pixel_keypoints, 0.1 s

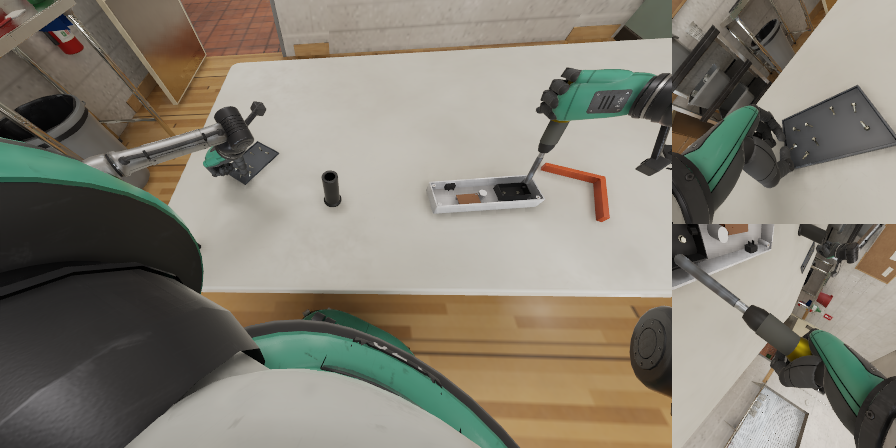R 436 -263 457, 10 -67 74, -97 10 22, 0, tips 35 63 103, 19 36 71, 6 35 70, -9 31 65, -22 29 63. L -285 -146 646, 3 46 88, 92 34 -21, 2, tips 17 -35 106, 18 -59 108, 7 -43 74, -10 -40 66, -22 -39 60. Base. Head 26 54. Camera 499, -6 -48 -88

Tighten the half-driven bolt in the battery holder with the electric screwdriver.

R757354485719308464707311462t499503498i501508485m500508487r499511490l500509483 L380374499405426498397421501t500500500i500500500m500500499r500500500l500500500 B500500500
